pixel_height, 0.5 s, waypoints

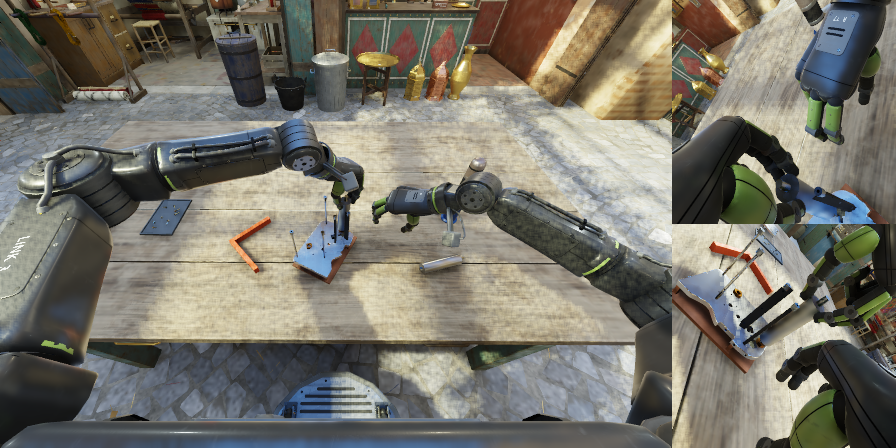R 143 474 399, -10 97 24, -91 -19 36, 58, tips 15 10 124, 24 83 126, 6 83 125, -10 40 66, -21 39 60. L 28 409 419, 1 100 4, -72 4 -69, 20, tips 14 -23 124, 23 -58 125, 6 -59 125, -10 -43 56, -22 -42 51. Base. Head 0 50. Camera 566, 0 77 64, 100 0 0

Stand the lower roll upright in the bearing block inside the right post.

R390222092500500500501t501500500i500500500m500501500r500500500l500500499 L346198160500500500485t502475493i498512495m499512494r500500500l500500500 B500500500
